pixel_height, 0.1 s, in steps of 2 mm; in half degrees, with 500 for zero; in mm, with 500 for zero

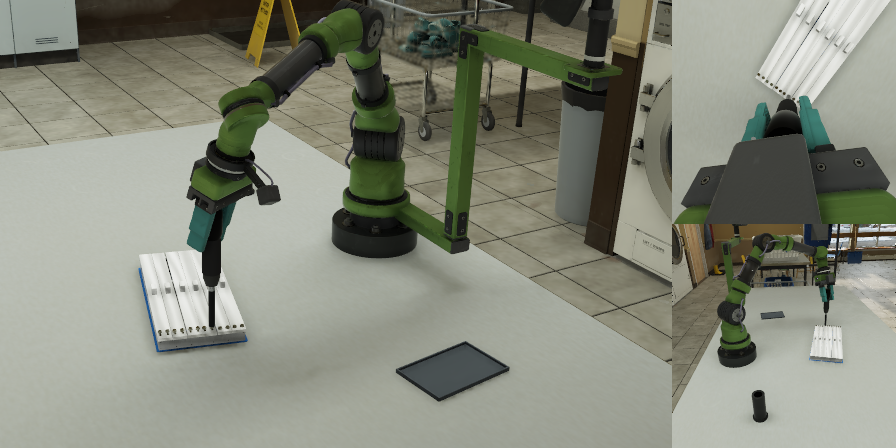R -177 592 1314, -28 95 14, 50 1 87, 37. Camera 1538, 1 40 92, 100 -3 0

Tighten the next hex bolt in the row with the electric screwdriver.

R206238470501500498463
